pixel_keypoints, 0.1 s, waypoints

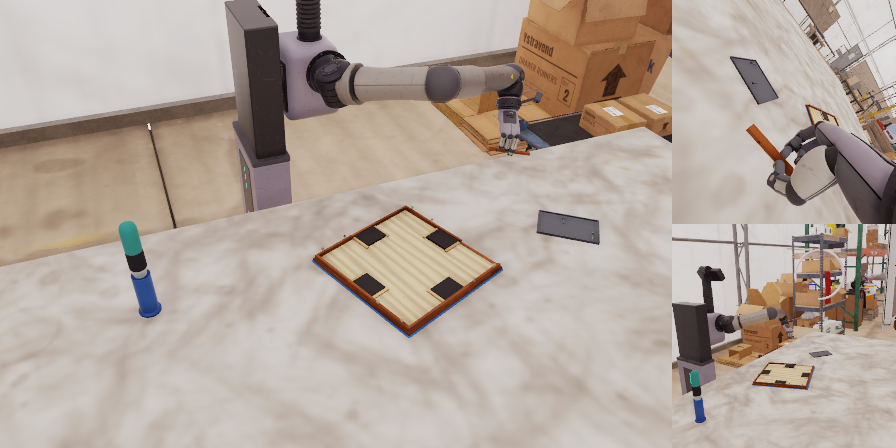R 467 -193 1592, 0 79 62, -11 61 -78, 0, tips 15 30 90, 15 49 91, 5 38 53, -9 36 47. Base. Camera 914, 0 -79 -61

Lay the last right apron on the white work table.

R678333500669391498670395502t500506498i501494496m500500500r500500500 B646500500
